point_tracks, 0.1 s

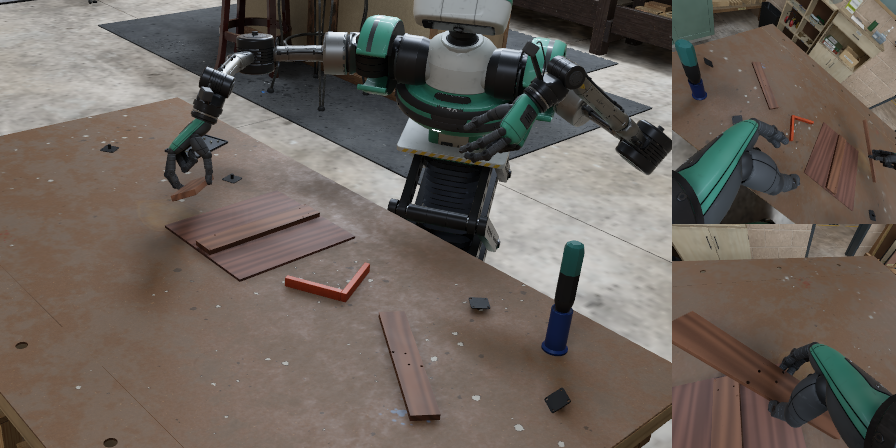R -306 -90 1954, 27 96 9, -96 27 1, 44, tips 16 19 124, 23 77 125, 6 77 124, -10 43 56, -22 41 51. L 268 -175 1794, -81 24 54, 16 -79 60, 51, tips 16 -21 127, 23 -86 128, 6 -89 126, -10 -40 63, -21 -39 57. Base. Camera 1714, 5 -88 -47
0: (178.4, 127.9, 1.943)
1: (208.3, 177.5, 1.953)
2: (180.2, 185.4, 1.954)
3: (0.016, 0.019, 0.124)
4: (0.023, 0.077, 0.125)
5: (0.006, 0.077, 0.124)
6: (-0.010, 0.043, 0.056)
7: (-0.022, 0.041, 0.051)
10: (524.6, 116.7, 1.730)
11: (470.5, 122.3, 1.816)
12: (467.9, 148.4, 1.773)
13: (0.016, -0.021, 0.127)
14: (0.023, -0.086, 0.128)
15: (0.006, -0.089, 0.126)
16: (-0.010, -0.040, 0.063)
17: (-0.021, -0.039, 0.057)
base: (0.000, 0.000, 0.000)

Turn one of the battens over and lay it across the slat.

0: (194.0, 131.5, 1.929)
1: (225.2, 179.5, 1.932)
2: (203.8, 187.8, 1.931)
3: (0.018, 0.052, 0.114)
4: (0.022, 0.060, 0.121)
5: (0.006, 0.060, 0.119)
6: (-0.011, 0.042, 0.056)
7: (-0.021, 0.041, 0.051)
10: (528.4, 147.3, 1.732)
11: (470.1, 143.4, 1.798)
12: (467.4, 163.1, 1.776)
13: (0.016, -0.027, 0.122)
14: (0.023, -0.078, 0.125)
15: (0.006, -0.080, 0.125)
17: (-0.021, -0.039, 0.056)
